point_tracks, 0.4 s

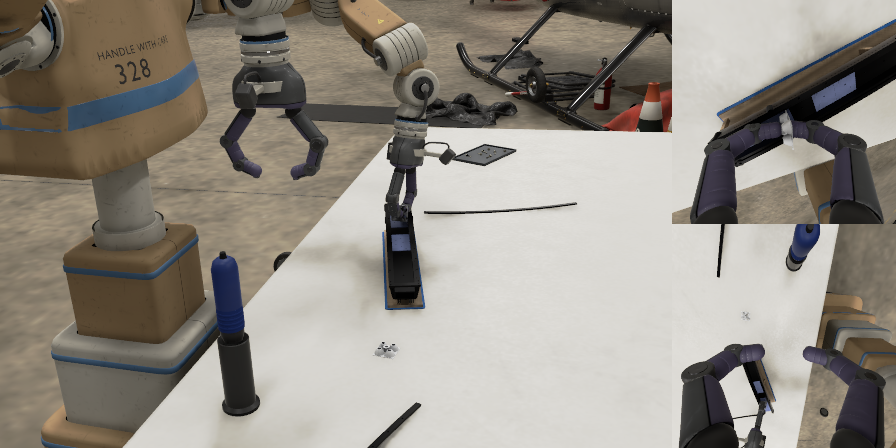R -76 -58 960, 6 93 37, -96 -6 29, 40, tips 0 -29 130, 0 28 131. L 115 -11 1358, -11 97 20, -42 14 -90, 2, tips 0 10 130, 0 -9 129. Base. Camera 558, -6 -93 -37
0: (267.4, 84.3, 0.915)
1: (297.6, 178.5, 0.951)
2: (254.1, 176.6, 0.969)
3: (0.000, -0.029, 0.130)
4: (0.000, 0.028, 0.131)
10: (406.7, 151.4, 1.334)
11: (396.3, 217.9, 1.348)
12: (400.5, 216.3, 1.368)
13: (0.000, 0.010, 0.130)
14: (0.000, -0.009, 0.129)
base: (0.000, 0.000, 0.000)

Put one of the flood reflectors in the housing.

0: (267.6, 84.0, 0.915)
1: (297.8, 178.2, 0.951)
2: (254.2, 176.3, 0.968)
3: (0.000, -0.029, 0.131)
10: (402.5, 154.1, 1.338)
11: (397.4, 221.2, 1.347)
12: (398.4, 219.6, 1.367)
13: (0.000, 0.008, 0.129)
14: (0.000, -0.007, 0.129)
